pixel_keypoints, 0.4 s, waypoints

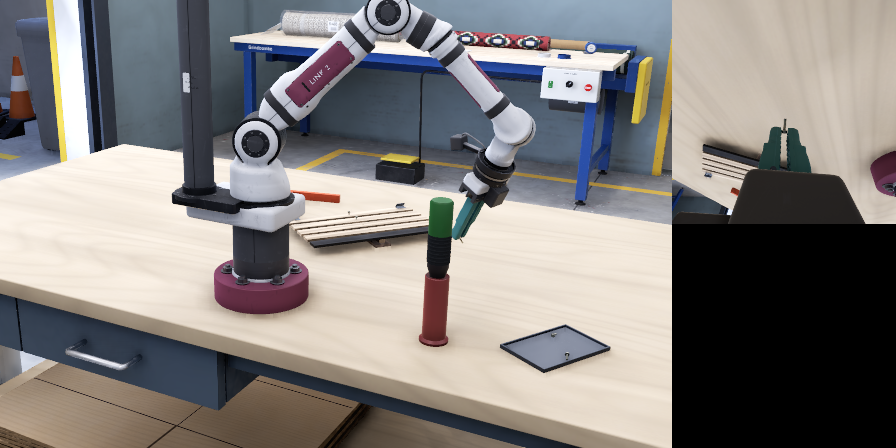R 228 13 1510, -28 71 64, -75 25 -61, 6. Camera 600, 2 -95 -32

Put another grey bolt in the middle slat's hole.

R608438570580473578572475582
